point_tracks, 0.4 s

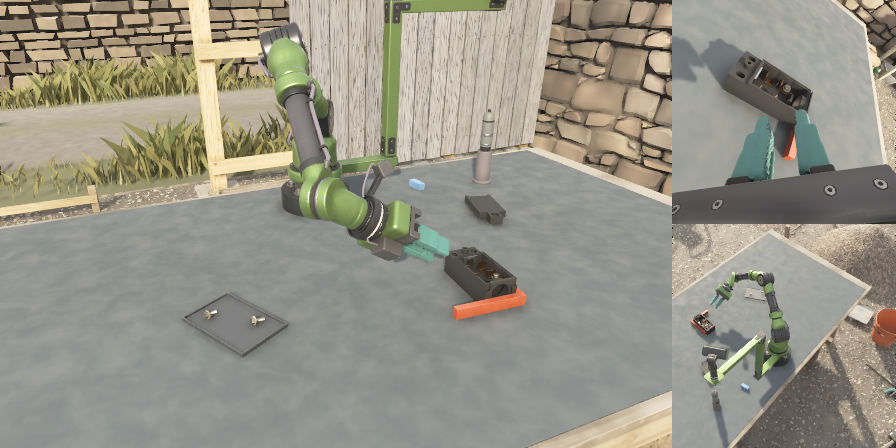R 160 40 824, 82 35 46, 56 -29 -77, 25. Camera 493, -1 -90 -43
0: (375.9, 221.9, 0.768)
1: (423.5, 251.1, 0.841)
2: (443.2, 244.2, 0.806)

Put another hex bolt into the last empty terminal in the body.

0: (345.4, 212.4, 0.752)
1: (386.1, 260.5, 0.819)
2: (407.0, 243.7, 0.804)
